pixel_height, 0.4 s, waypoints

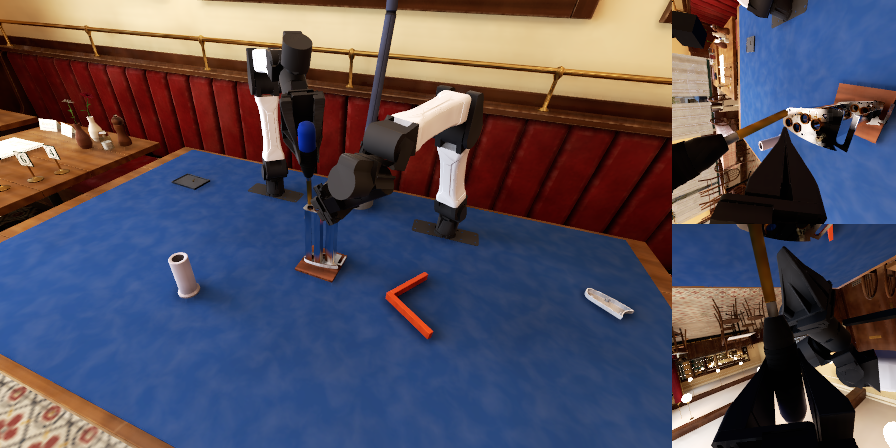R -46 249 575, 25 41 -88, 97 -6 24, 34. L -18 353 591, -70 59 41, 51 81 -30, 0. Camera 560, 2 58 81, 100 -4 0

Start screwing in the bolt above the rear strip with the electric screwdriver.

R307157311500500500490 L321198207500500500500
